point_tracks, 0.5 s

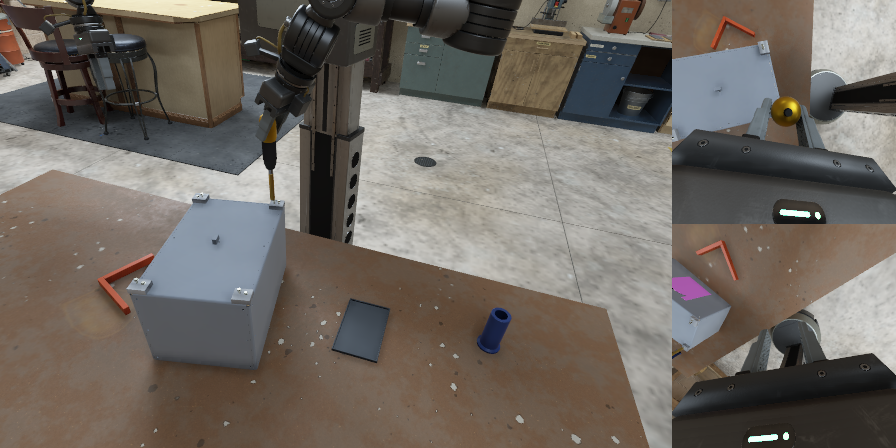R -584 -354 985, 8 91 41, -74 -22 63, 39. L -134 -187 774, -45 56 69, 48 -50 72, 34. Base. Camera 678, 5 -81 -58
0: (89.2, 31.2, 0.935)
1: (109.6, 83.7, 0.966)
2: (100.9, 83.7, 1.003)
10: (290.4, 80.3, 0.691)
11: (275.9, 125.0, 0.794)
12: (259.4, 133.8, 0.755)
base: (0.000, 0.000, 0.000)

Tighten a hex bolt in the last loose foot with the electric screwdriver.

0: (89.3, 31.1, 0.935)
1: (109.7, 83.6, 0.966)
2: (101.0, 83.6, 1.003)
10: (295.4, 78.2, 0.708)
11: (269.6, 127.9, 0.783)
12: (266.7, 131.7, 0.767)
